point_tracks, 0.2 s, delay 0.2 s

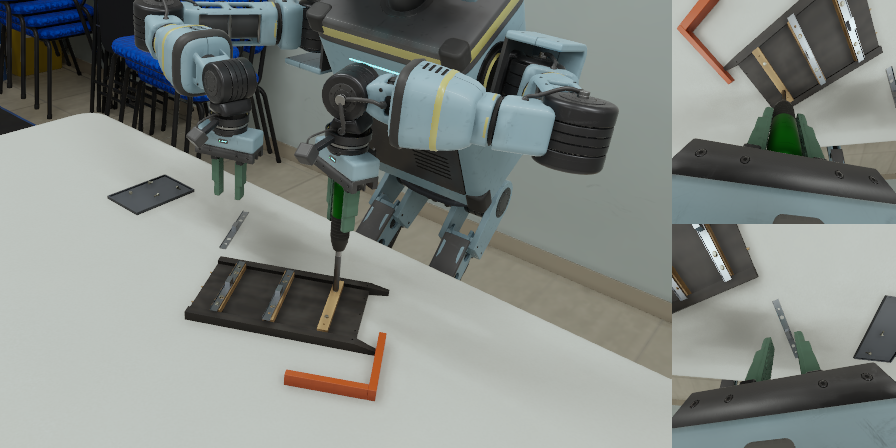R -196 -62 1277, -8 86 51, -95 -22 23, 30. L 8 -9 1100, -8 87 49, -52 -46 72, 31. Base. Camera 1461, 8 -86 -50
0: (228.3, 128.1, 1.216)
1: (240.6, 191.9, 1.271)
2: (215.7, 186.1, 1.282)
10: (346.1, 147.1, 1.041)
11: (331.4, 209.9, 1.119)
12: (348.5, 224.6, 1.082)
base: (0.000, 0.000, 0.000)

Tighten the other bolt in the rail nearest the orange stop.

0: (228.1, 128.0, 1.216)
1: (240.4, 191.8, 1.271)
2: (215.6, 186.1, 1.282)
10: (346.2, 148.5, 1.042)
11: (336.3, 215.5, 1.108)
12: (343.0, 221.3, 1.094)
